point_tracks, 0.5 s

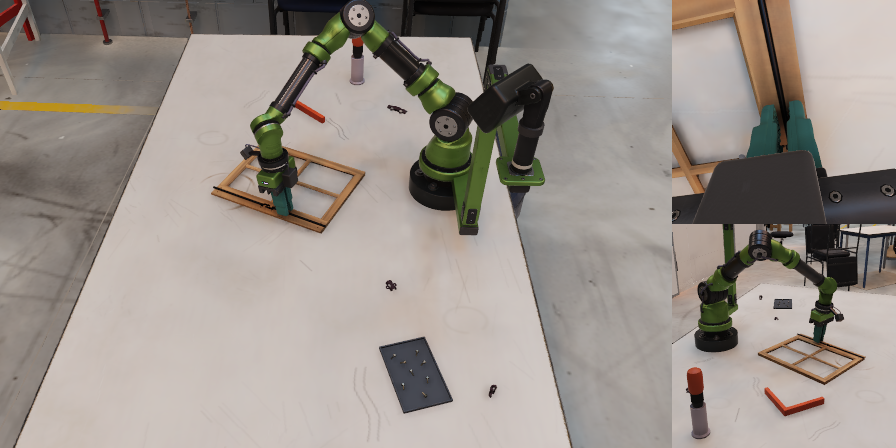R -123 -39 1510, 13 76 64, -46 61 -64, 11. Camera 1043, -1 -72 -69
0: (274.2, 165.5, 1.434)
1: (286.9, 202.7, 1.520)
2: (280.3, 210.5, 1.500)

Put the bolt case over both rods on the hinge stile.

0: (272.3, 156.1, 1.417)
1: (287.2, 191.9, 1.509)
2: (276.4, 204.4, 1.477)
